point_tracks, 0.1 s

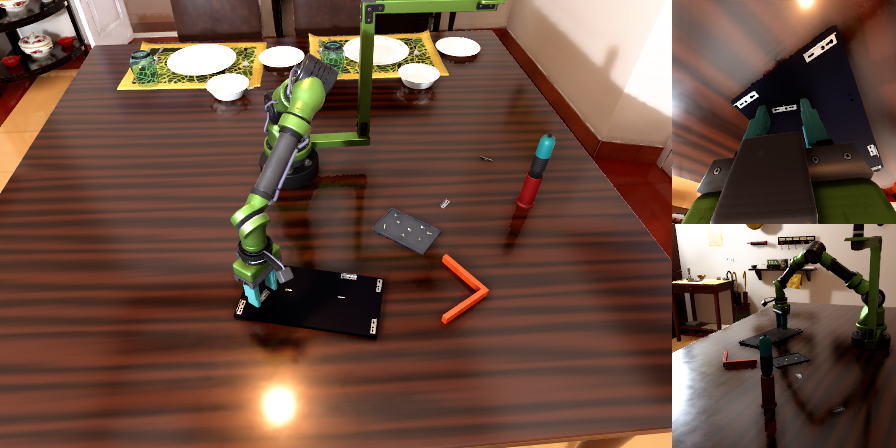R -160 148 1041, 0 71 70, 55 -58 59, 46. Camera 865, 0 -71 -70
0: (255.6, 254.2, 0.956)
1: (252.1, 300.8, 1.021)
2: (271.4, 280.8, 1.060)

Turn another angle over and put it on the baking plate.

0: (256.0, 255.6, 0.959)
1: (252.4, 302.0, 1.024)
2: (271.6, 282.0, 1.063)
